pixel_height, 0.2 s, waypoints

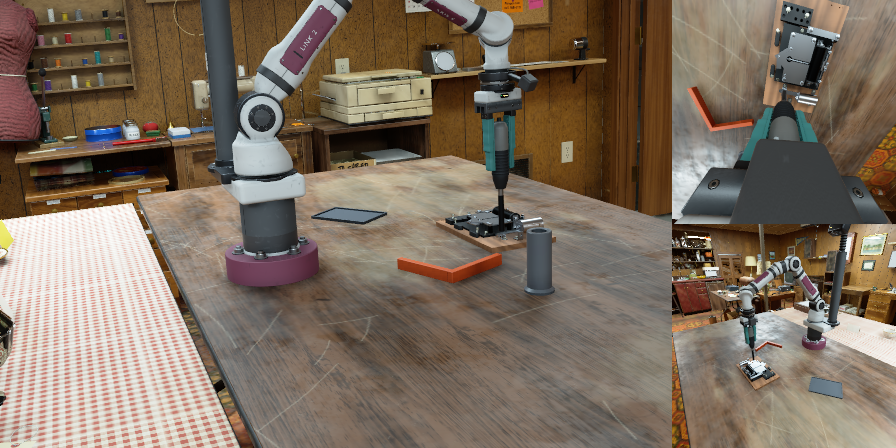R 292 291 1519, 1 100 -2, 90 0 44, 32. Camera 450, -2 25 97, 100 7 0

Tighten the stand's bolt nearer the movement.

R496162156501502501468
